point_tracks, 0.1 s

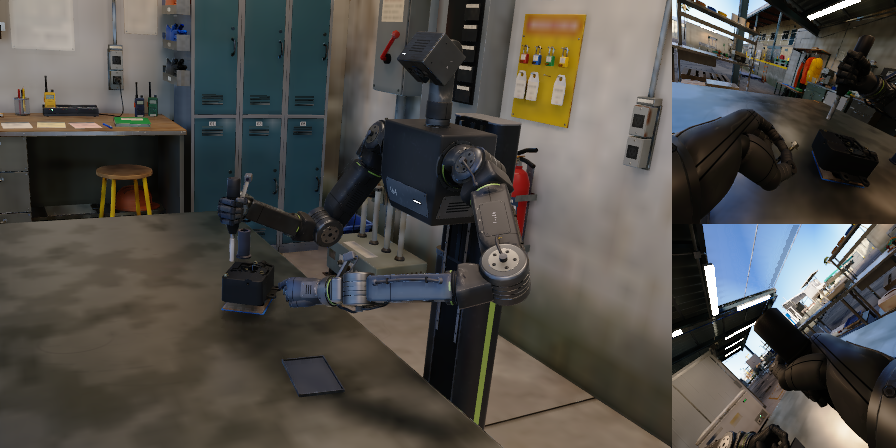R -213 -36 1541, 67 17 -72, -73 -1 -68, 0, tips 30 54 86, 16 29 61, 5 27 61, -7 24 58, -18 23 57. L -98 149 1476, -31 22 92, 95 12 29, 0, tips 17 -34 90, 16 -44 91, 6 -38 53, -8 -36 47, -18 -35 43. Base. Camera 699, 6 -96 -28
0: (217.3, 200.2, 1.628)
1: (248.2, 207.8, 1.548)
2: (241.2, 207.6, 1.534)
3: (0.030, 0.054, 0.086)
4: (0.016, 0.029, 0.061)
5: (0.005, 0.027, 0.061)
6: (-0.007, 0.024, 0.058)
7: (-0.018, 0.023, 0.057)
10: (305.8, 281.6, 1.365)
11: (295.8, 289.3, 1.479)
12: (287.3, 288.5, 1.473)
13: (0.017, -0.034, 0.090)
14: (0.016, -0.044, 0.091)
15: (0.006, -0.038, 0.053)
16: (-0.008, -0.036, 0.047)
17: (-0.018, -0.035, 0.043)
base: (0.000, 0.000, 0.000)

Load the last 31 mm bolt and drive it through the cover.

0: (225.3, 194.5, 1.578)
1: (259.7, 202.2, 1.503)
2: (252.9, 202.0, 1.489)
3: (0.028, 0.063, 0.080)
4: (0.018, 0.038, 0.043)
5: (0.004, 0.036, 0.046)
6: (-0.009, 0.035, 0.042)
7: (-0.020, 0.034, 0.037)
10: (299.9, 293.5, 1.366)
11: (288.0, 289.2, 1.482)
12: (279.3, 288.8, 1.474)
13: (0.016, -0.047, 0.083)
14: (0.020, -0.030, 0.079)
16: (-0.009, -0.035, 0.047)
17: (-0.018, -0.034, 0.043)
